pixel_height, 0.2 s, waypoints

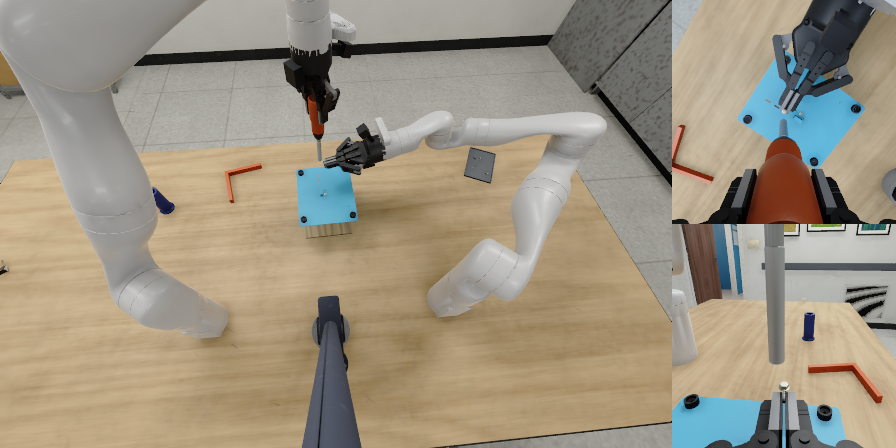R -10 608 526, -96 17 -22, -22 0 98, 2. L -43 417 513, 1 100 1, 65 0 -76, 37. Camera 807, 0 88 47, 100 0 0

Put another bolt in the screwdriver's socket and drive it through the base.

R331161199500500500498 L316108390500500500464
